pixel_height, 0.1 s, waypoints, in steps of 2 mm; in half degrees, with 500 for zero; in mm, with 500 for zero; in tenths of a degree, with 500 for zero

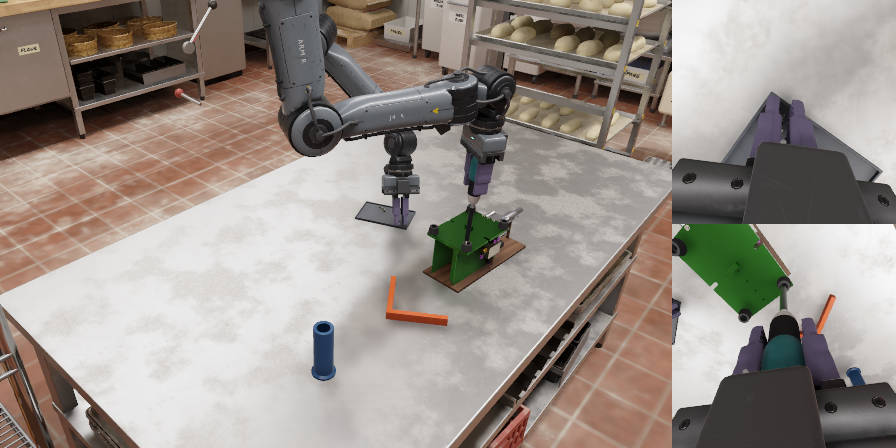R 296 580 1083, -1 100 0, 26 1 -96, 34. L 182 837 1352, 3 93 -37, -100 0 -8, 10. Base. Camera 1616, 1 53 85, 100 -1 0

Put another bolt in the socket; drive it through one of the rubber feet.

R474184517499500500491 L399219390500500500500 B500500500
